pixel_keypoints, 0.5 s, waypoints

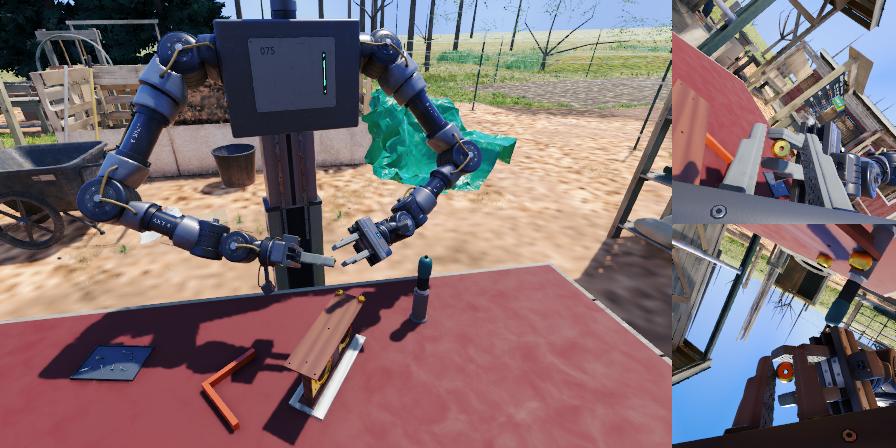R -15 85 743, 98 15 -11, 8 19 98, 17. L 15 68 745, -71 28 -65, -52 -83 21, 32. Base. Camera 665, -2 -88 -48

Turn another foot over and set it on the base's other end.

R432550498483563508484565486 L549511511 B500500500
